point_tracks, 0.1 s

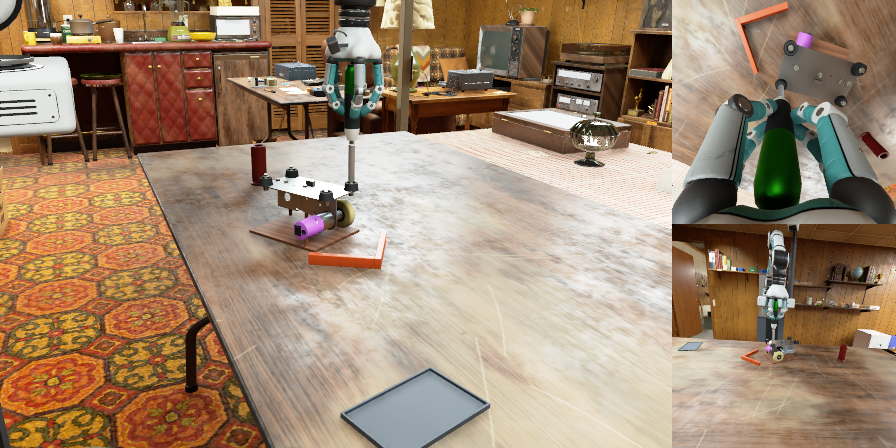R 29 -222 1124, -3 95 31, -23 -31 92, 22, tips 0 -27 148, 18 0 145, 7 13 145, -10 11 145, -21 -7 146. Base. Camera 437, 0 -94 -35
0: (352.5, 42.3, 1.086)
1: (352.7, 109.0, 1.104)
2: (347.2, 106.2, 1.143)
3: (0.000, -0.027, 0.148)
4: (0.018, 0.000, 0.145)
5: (0.007, 0.013, 0.145)
6: (-0.010, 0.011, 0.145)
7: (-0.021, -0.007, 0.146)
base: (0.000, 0.000, 0.000)

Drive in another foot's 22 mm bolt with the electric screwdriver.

0: (352.3, 45.6, 1.088)
1: (351.4, 111.6, 1.114)
2: (347.8, 109.7, 1.138)
3: (-0.001, 0.000, 0.134)
4: (0.000, -0.009, 0.137)
5: (0.008, 0.009, 0.143)
6: (-0.007, -0.004, 0.137)
7: (0.010, -0.008, 0.128)
